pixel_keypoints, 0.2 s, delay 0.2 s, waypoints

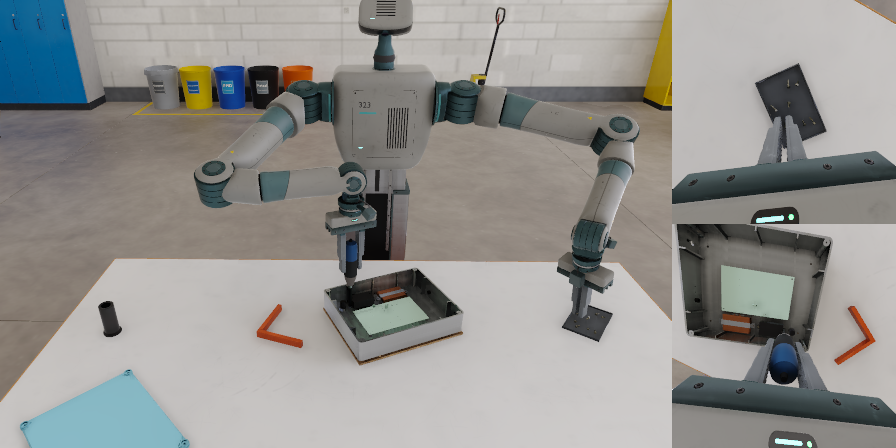R 40 114 1391, 0 89 46, -92 18 -34, 37. L 675 240 1394, 17 81 56, 59 37 -72, 8. Base. Camera 896, -1 -89 -46

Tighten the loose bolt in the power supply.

R514505501517560496510562505 L745579500746632498735623502 B500500500
